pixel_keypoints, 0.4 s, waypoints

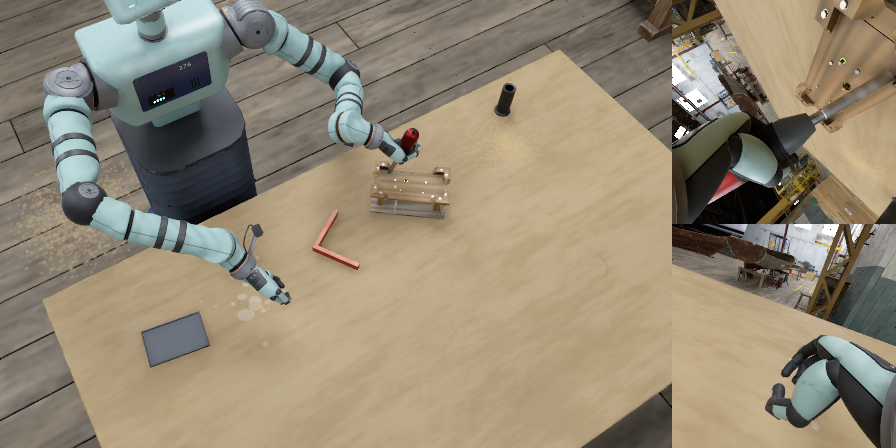R -118 158 1505, 47 28 84, 49 71 -51, 5, tips 15 27 90, 15 52 92, 5 36 62. L 202 -197 1643, 75 -28 60, -51 -82 26, 0, tips 12 -35 102, 17 -39 103, 4 -34 101. Base. Camera 1492, 0 -52 -86

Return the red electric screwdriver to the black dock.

R420584500447593500451605500t500502500i500500500m500500499 L553414495582390497585400500t506480491i498523484m501503498 B500499500
